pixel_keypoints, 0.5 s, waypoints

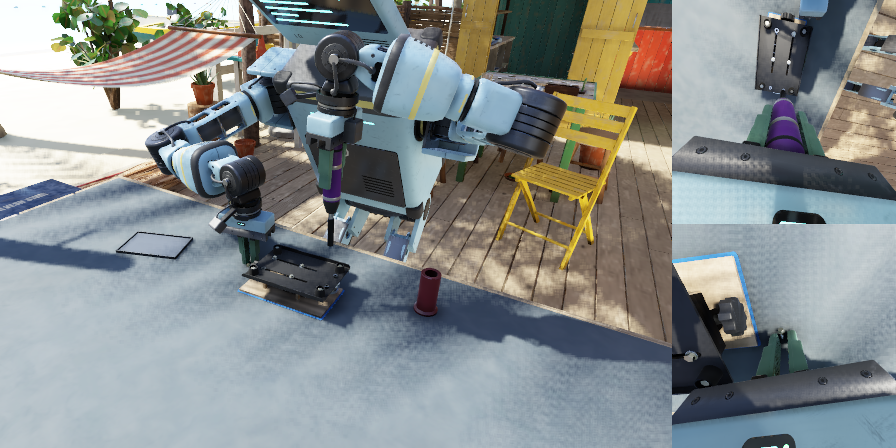R -195 80 1008, -3 86 52, -95 -18 26, 12. L -9 -83 791, -8 87 49, 48 -40 78, 33. Base. Camera 566, 4 -88 -47

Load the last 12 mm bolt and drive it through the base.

R410483502 L499330499497426484492432516 B500500500
